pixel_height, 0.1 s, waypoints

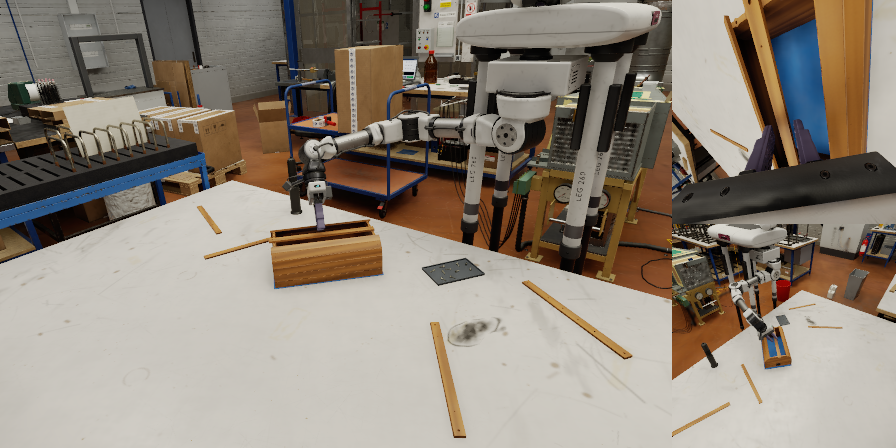R -74 529 1120, 9 84 -53, -14 54 83, 28. Base. Camera 661, -2 42 90, 100 5 0

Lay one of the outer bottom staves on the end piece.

R319223132470500495500 B500500500
